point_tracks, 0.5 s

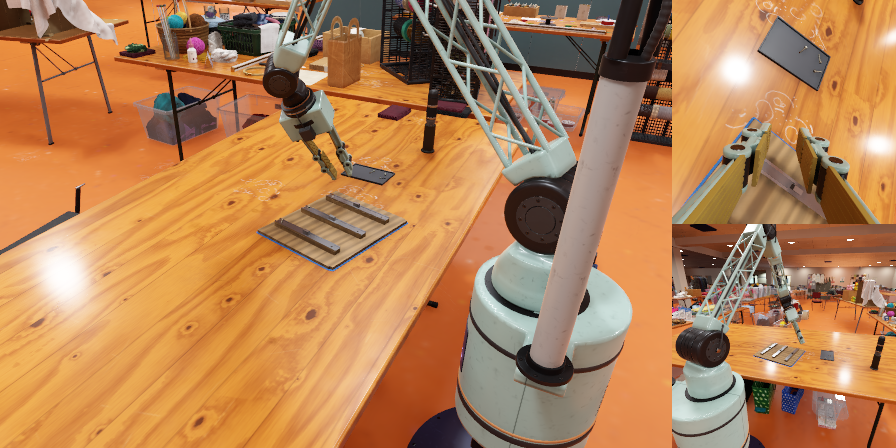R 10 -157 1526, 42 60 68, 90 -20 -37, 36. Base. Camera 728, 1 -87 -50
0: (320.0, 137.7, 1.444)
1: (329.6, 170.0, 1.536)
2: (347.4, 165.3, 1.515)
base: (0.000, 0.000, 0.000)

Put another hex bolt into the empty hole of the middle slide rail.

0: (327.6, 134.5, 1.500)
1: (344.7, 169.2, 1.568)
2: (358.3, 155.7, 1.568)
